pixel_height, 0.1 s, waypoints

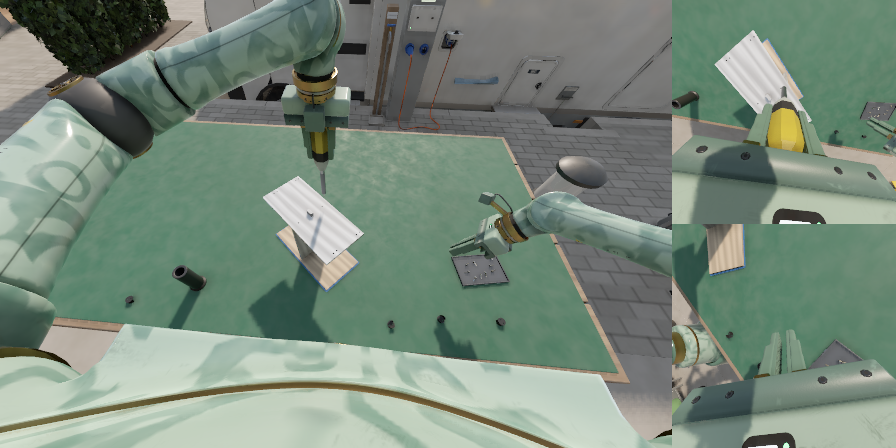R 322 541 272, -51 86 5, 55 29 78, 8. L -32 310 382, 0 100 1, 100 0 -8, 33. Base. Head 5 57. Camera 675, 0 84 55, 100 0 0

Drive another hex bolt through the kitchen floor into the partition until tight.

R471251095486527467501 L319152364500500500467 B500500500 E502500
